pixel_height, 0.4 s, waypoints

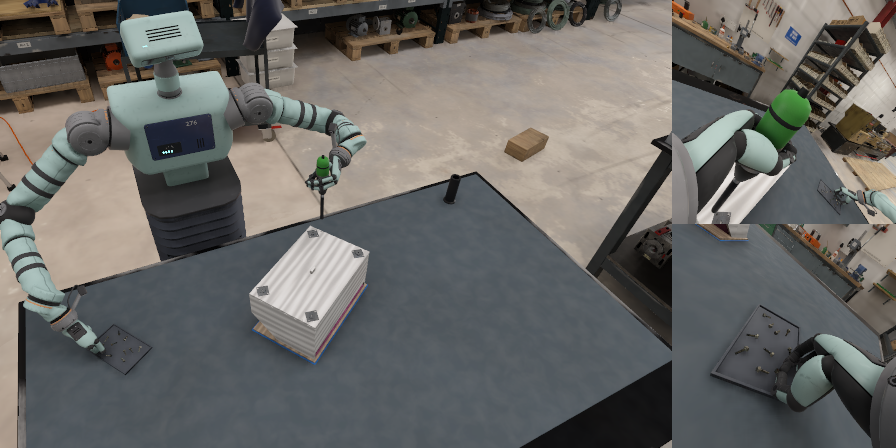R -590 1151 680, 14 98 15, 72 0 -69, 0, tips 15 34 89, 16 45 90, 5 38 52. L -32 784 983, -89 22 -41, -44 -10 89, 0, tips 13 -35 102, 18 -40 103, 4 -39 102. Base. Camera 1151, 4 69 72, 100 -5 0

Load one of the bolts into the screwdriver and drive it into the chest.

R100344013500499500500t500505498i501496498m500499501 L297185359489510489500t506484493i498521487m500502498 B500500500
